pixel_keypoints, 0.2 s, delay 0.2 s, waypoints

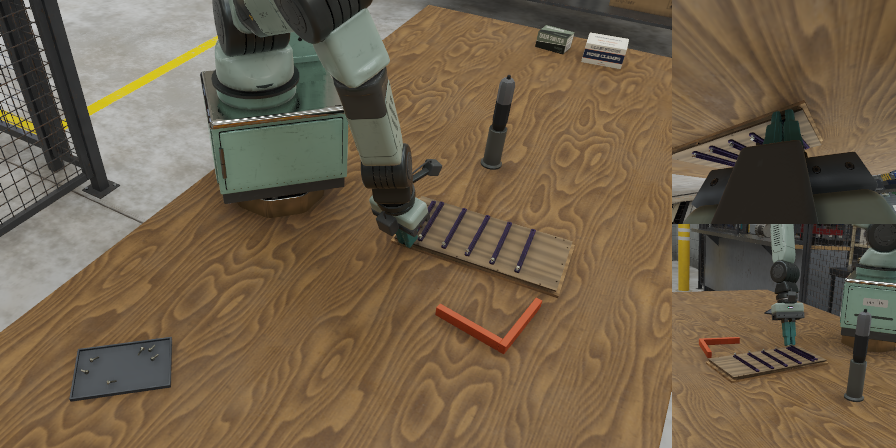R 136 24 1181, 24 53 82, -74 -44 50, 6. Camera 809, 1 -76 -65

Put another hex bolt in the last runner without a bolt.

R560465500576523499563512501
